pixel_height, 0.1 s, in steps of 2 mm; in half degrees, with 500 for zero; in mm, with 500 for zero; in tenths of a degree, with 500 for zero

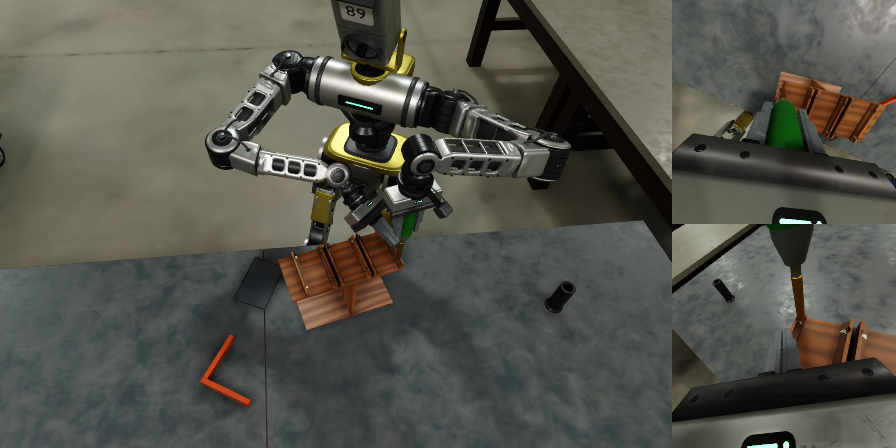R 165 901 667, 65 52 -55, -64 0 -77, 0. L 177 790 619, 1 100 -5, -93 0 -36, 33. Base. Camera 1880, 2 78 62, 100 -3 0

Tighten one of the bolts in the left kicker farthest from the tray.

R391241487502501501505 L405228544500500500467 B500500500
